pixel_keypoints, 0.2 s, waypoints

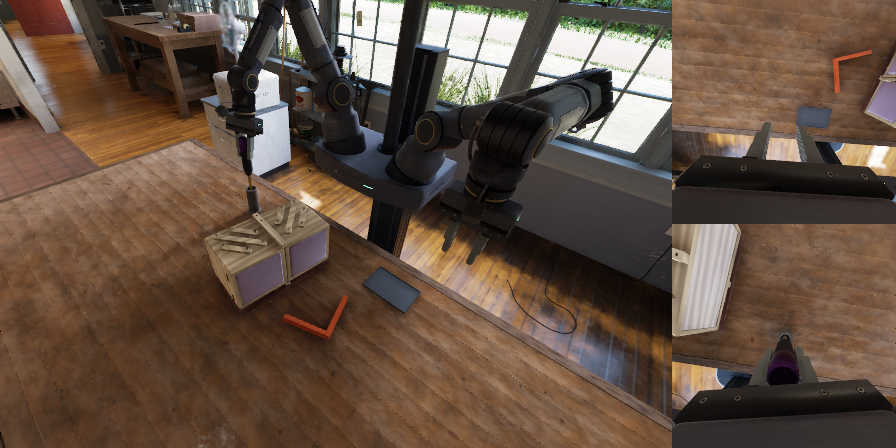R -299 -231 989, -13 85 51, -89 -32 31, 29. L 224 48 544, -5 76 65, -76 -45 47, 36. Base. Camera 725, 5 -76 -65

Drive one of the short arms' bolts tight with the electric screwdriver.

R405320459411381463401377460 L646458500607527500636550500 B500500500
